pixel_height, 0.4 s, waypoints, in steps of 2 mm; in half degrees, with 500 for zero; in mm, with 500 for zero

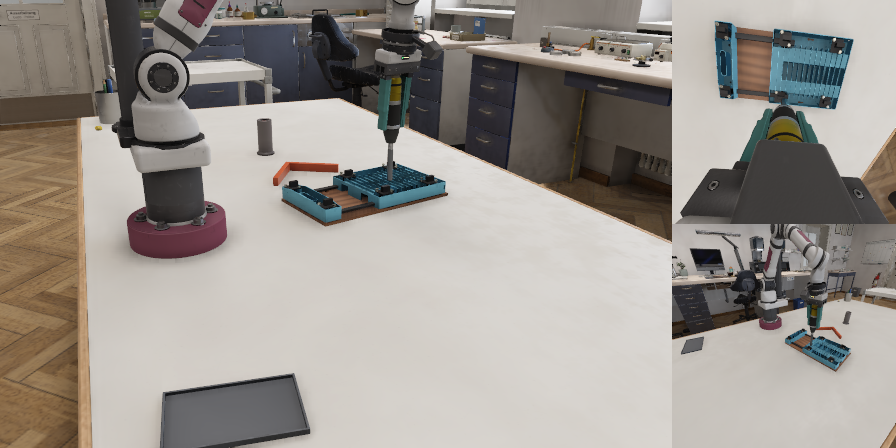R 107 249 1137, -6 99 9, 82 0 57, 33. Camera 1186, 0 38 93, 100 0 0

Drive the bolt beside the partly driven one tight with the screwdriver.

R392122467500500500467
